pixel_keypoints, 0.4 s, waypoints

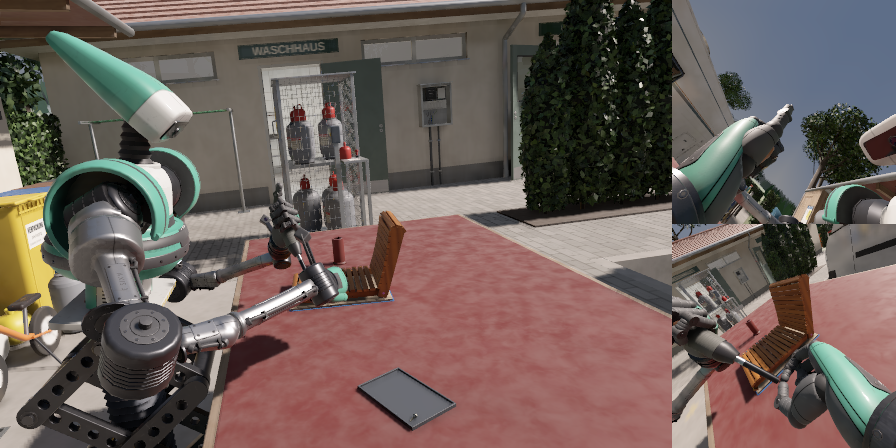R -54 143 1052, -51 34 79, 79 -18 59, 0, tips 18 38 107, 20 52 108, 7 45 63, -10 43 56, -22 42 51. L -164 -30 1061, -45 -20 -87, -76 61 25, 0, tips 67 -95 79, 22 -45 78, 5 -40 76, -11 -36 74, -29 -43 75. Base. Camera 481, -9 -97 -22

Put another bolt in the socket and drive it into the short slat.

R503572497471594495481589499t500498500i499507500m500498509r500498506l501496506 L456493501424481501430473501t499499500i500500496m500499495r500499496l500501498 B500500500
